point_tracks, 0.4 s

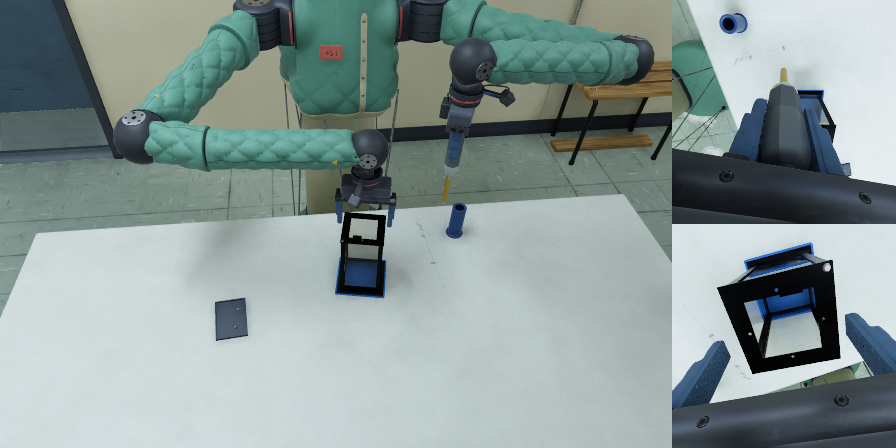R 69 -11 1252, 1 70 71, -99 -8 9, 109. L 266 -171 1163, 0 70 71, -33 67 -66, 32. Base. Camera 1114, -1 -70 -72
0: (365.5, 180.3, 1.167)
1: (390.6, 220.3, 1.247)
2: (337.2, 216.2, 1.258)
10: (463.7, 99.7, 1.078)
11: (452.2, 153.4, 1.146)
12: (456.3, 139.9, 1.180)
base: (0.000, 0.000, 0.000)

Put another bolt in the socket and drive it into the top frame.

0: (364.9, 184.1, 1.175)
1: (389.9, 223.7, 1.255)
2: (336.8, 219.4, 1.266)
10: (463.7, 99.2, 1.077)
11: (452.9, 151.0, 1.150)
12: (455.8, 141.3, 1.175)
